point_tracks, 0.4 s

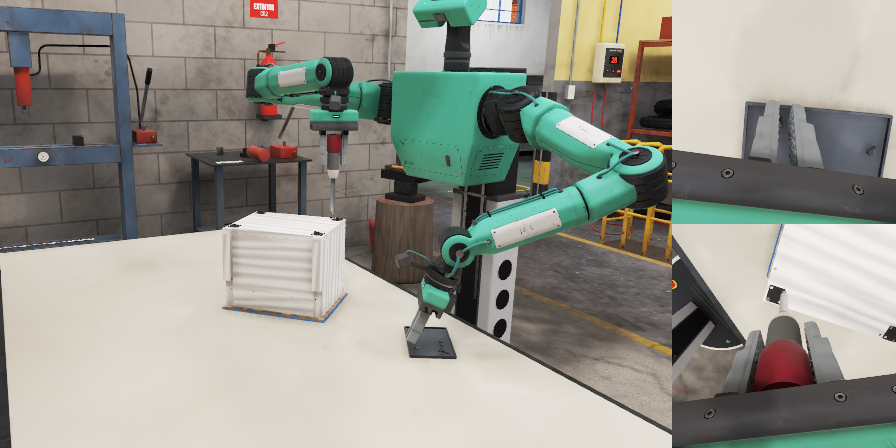R -6 -156 1503, -1 97 23, -98 3 -21, 36. L 160 231 1277, -39 89 25, 10 -23 97, 10. Base. Camera 559, 2 -97 -24
0: (333.1, 109.3, 1.476)
1: (343.5, 159.0, 1.509)
2: (321.1, 159.3, 1.498)
10: (436.7, 284.1, 1.247)
11: (411.7, 331.0, 1.291)
12: (412.1, 336.8, 1.263)
base: (0.000, 0.000, 0.000)

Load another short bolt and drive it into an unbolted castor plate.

0: (333.2, 110.3, 1.476)
1: (341.8, 159.9, 1.509)
2: (323.1, 160.2, 1.499)
10: (436.7, 284.1, 1.247)
11: (411.7, 331.0, 1.291)
12: (412.1, 336.8, 1.262)
